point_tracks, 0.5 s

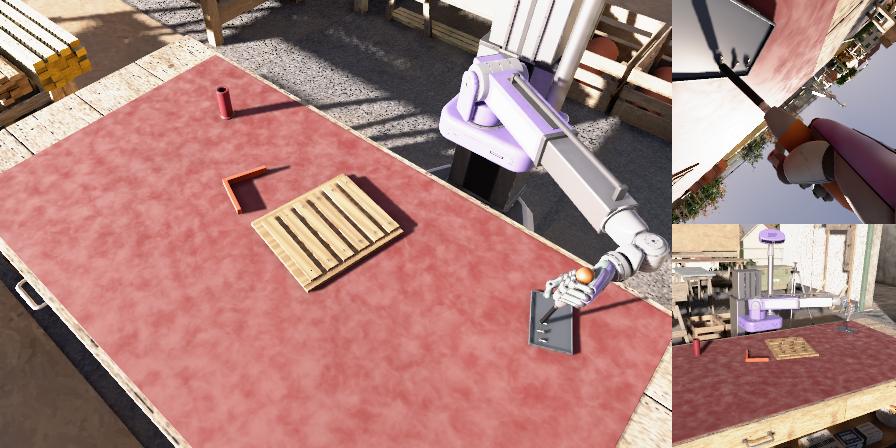R 440 123 1098, -97 -21 15, -25 87 -42, 0, tips 36 65 102, 19 31 74, 6 28 74, -8 26 68, -20 27 68. Base. Camera 1092, 0 -63 -77
0: (602.7, 294.1, 1.080)
1: (543.8, 276.9, 1.102)
2: (543.1, 285.6, 1.094)
3: (0.036, 0.065, 0.102)
4: (0.019, 0.031, 0.074)
5: (0.006, 0.028, 0.074)
6: (-0.008, 0.026, 0.068)
7: (-0.020, 0.027, 0.068)
base: (0.000, 0.000, 0.000)

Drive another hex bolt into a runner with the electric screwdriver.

0: (601.7, 295.0, 1.080)
1: (542.8, 278.0, 1.103)
2: (542.0, 286.7, 1.094)
3: (0.035, 0.069, 0.100)
4: (0.020, 0.031, 0.065)
5: (0.005, 0.028, 0.071)
6: (-0.009, 0.029, 0.052)
7: (-0.018, 0.028, 0.053)
